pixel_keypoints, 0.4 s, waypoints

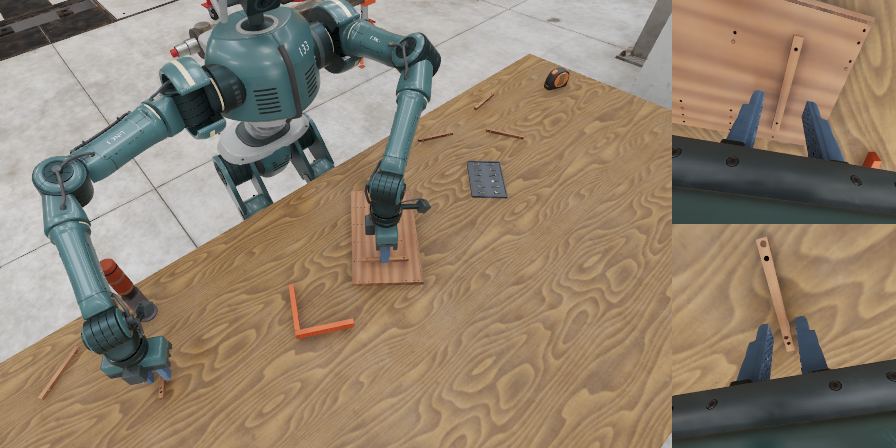R -368 313 840, 7 64 76, 98 -18 6, 24. L 116 62 977, 6 64 77, -1 77 -64, 40. Base. Camera 851, -7 -64 -76

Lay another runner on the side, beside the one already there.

R300704517 L548488500 B500500500
